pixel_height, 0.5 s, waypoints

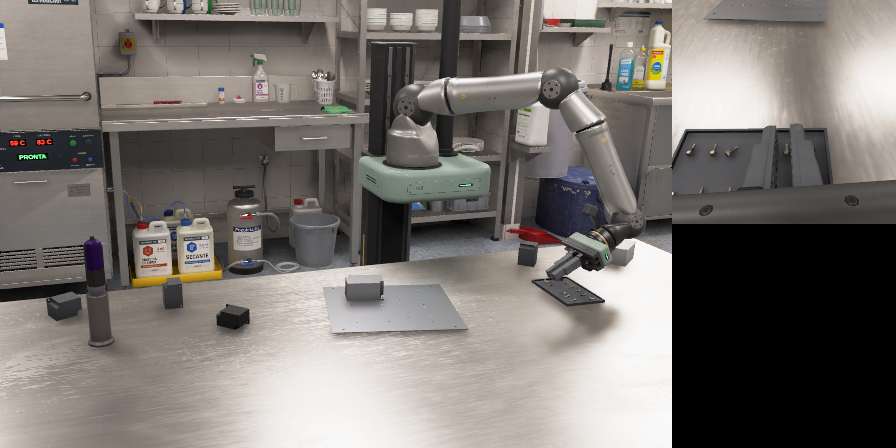R 516 560 1497, -83 47 -30, -35 0 94, 10. Base. Camera 595, 0 29 96, 100 -2 0

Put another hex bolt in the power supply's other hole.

R552280015
